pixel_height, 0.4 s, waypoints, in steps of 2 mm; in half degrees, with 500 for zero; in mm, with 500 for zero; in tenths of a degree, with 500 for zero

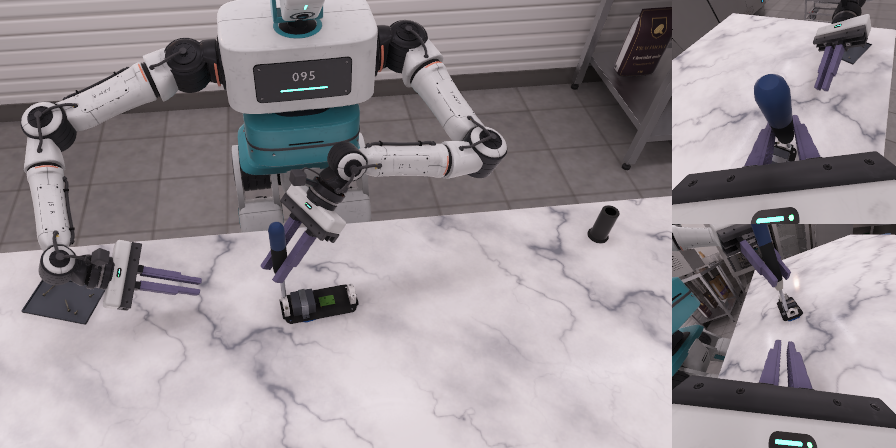R -288 987 686, 88 45 13, -7 40 -91, 11. L -117 919 678, -55 71 -45, -63 1 78, 30. Base. Camera 1821, 0 76 66, 100 0 0

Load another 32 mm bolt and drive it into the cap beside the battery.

R150287414534531549500 L272271449501500500470 B500500500
